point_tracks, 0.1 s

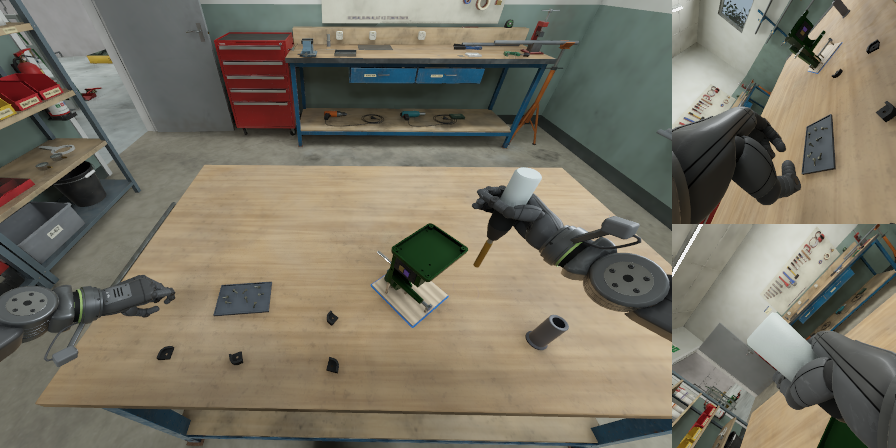R 250 -45 448, -91 -29 30, 42 -64 65, 0, tips 15 43 98, 17 46 104, 4 38 100, -10 43 103, -24 63 92. L -377 178 577, 15 47 87, -80 57 -17, 6, tips 15 -26 90, 15 -53 91, 5 -37 63, -8 -34 55, -18 -33 50. Base. Camera 676, 0 -72 -69
0: (564.3, 216.6, 0.412)
1: (481.4, 200.1, 0.441)
2: (482.1, 193.4, 0.454)
3: (0.015, 0.043, 0.098)
4: (0.017, 0.046, 0.104)
5: (0.004, 0.038, 0.100)
6: (-0.010, 0.043, 0.103)
7: (-0.024, 0.063, 0.092)
10: (115.0, 290.8, 0.473)
11: (157.6, 307.9, 0.575)
12: (168.3, 300.6, 0.580)
13: (0.015, -0.026, 0.090)
14: (0.015, -0.053, 0.091)
15: (0.005, -0.037, 0.063)
16: (-0.008, -0.034, 0.055)
17: (-0.018, -0.033, 0.050)
base: (0.000, 0.000, 0.000)

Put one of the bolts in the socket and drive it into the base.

0: (564.6, 215.9, 0.411)
1: (481.5, 199.7, 0.441)
2: (482.1, 193.0, 0.454)
3: (0.023, 0.071, 0.074)
4: (0.016, 0.020, 0.089)
5: (0.004, 0.037, 0.099)
7: (-0.023, 0.062, 0.092)
10: (131.2, 286.6, 0.490)
11: (165.4, 302.6, 0.594)
12: (176.0, 297.9, 0.597)
13: (0.015, -0.025, 0.090)
14: (0.015, -0.053, 0.092)
15: (0.006, -0.037, 0.063)
16: (-0.008, -0.034, 0.056)
17: (-0.018, -0.033, 0.051)
